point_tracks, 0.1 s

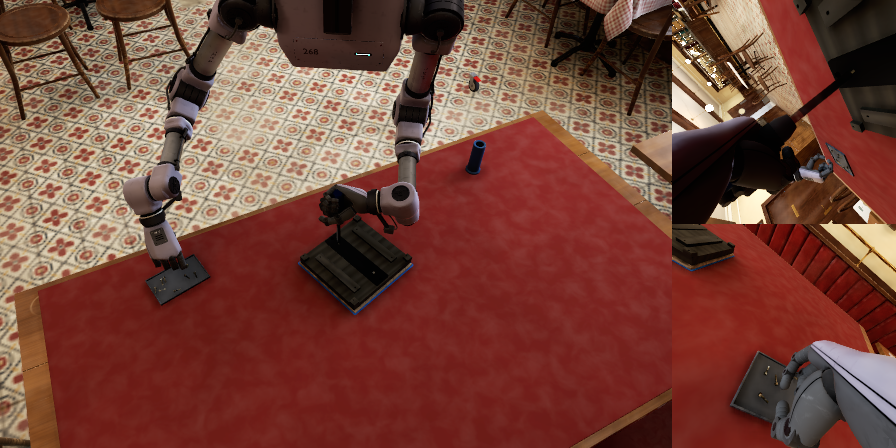R -433 102 1429, -4 57 82, 47 73 -49, 5, tips 16 32 108, 22 61 109, 5 43 74, -11 40 66, -27 38 59. L -47 -13 1345, -86 47 -21, 46 53 -71, 0, tips 35 -63 104, 21 -37 68, 5 -37 68, -11 -32 64, -25 -30 62. Base. Camera 1205, 0 -64 -77
0: (166.4, 236.0, 1.331)
1: (174.6, 257.0, 1.435)
2: (177.5, 264.0, 1.423)
3: (0.016, 0.032, 0.108)
4: (0.022, 0.061, 0.109)
5: (0.005, 0.043, 0.074)
6: (-0.011, 0.040, 0.066)
7: (-0.027, 0.038, 0.059)
10: (356.6, 196.6, 1.370)
11: (318.4, 220.0, 1.338)
12: (315.0, 215.9, 1.353)
13: (0.035, -0.063, 0.104)
14: (0.021, -0.037, 0.068)
15: (0.005, -0.037, 0.068)
16: (-0.011, -0.032, 0.064)
17: (-0.025, -0.030, 0.062)
base: (0.000, 0.000, 0.000)

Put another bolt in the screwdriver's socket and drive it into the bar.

0: (166.4, 236.1, 1.331)
1: (174.5, 256.9, 1.435)
2: (177.5, 264.1, 1.423)
10: (356.6, 196.8, 1.371)
11: (318.4, 220.2, 1.339)
12: (315.0, 216.1, 1.353)
13: (0.035, -0.065, 0.102)
14: (0.022, -0.045, 0.058)
15: (0.005, -0.045, 0.056)
16: (-0.012, -0.040, 0.051)
17: (-0.027, -0.040, 0.047)
